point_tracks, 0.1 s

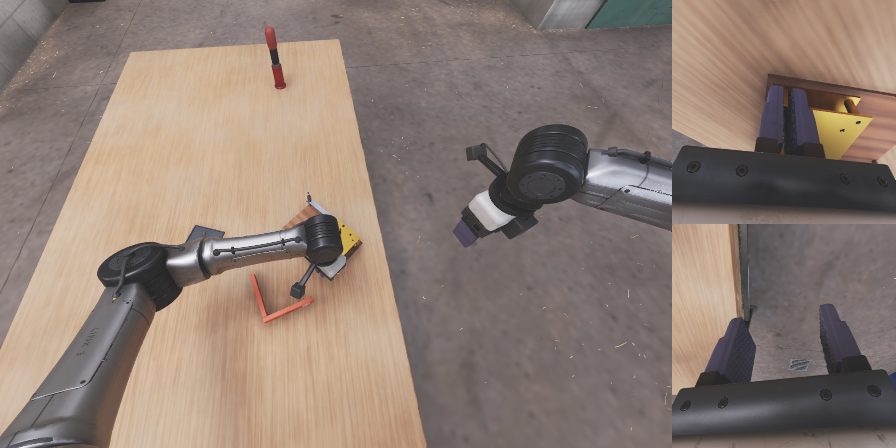R 261 8 479, 0 47 88, 90 -38 20, 60. L -30 113 674, -2 49 87, -74 -60 32, 6. Base. Head 2 62. Camera 703, 0 -47 -88
0: (518.5, 189.1, 0.373)
1: (460.1, 235.9, 0.471)
2: (494.8, 219.3, 0.488)
10: (322.4, 248.0, 0.569)
11: (319.6, 263.7, 0.678)
12: (327.0, 270.4, 0.669)
base: (0.000, 0.000, 0.000)
head: (0.035, 1.083)

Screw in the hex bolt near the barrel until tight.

0: (518.6, 188.8, 0.373)
1: (460.1, 235.7, 0.471)
2: (494.8, 219.1, 0.487)
10: (322.2, 247.9, 0.569)
11: (320.3, 264.4, 0.677)
12: (326.0, 269.5, 0.671)
head: (0.032, 1.082)
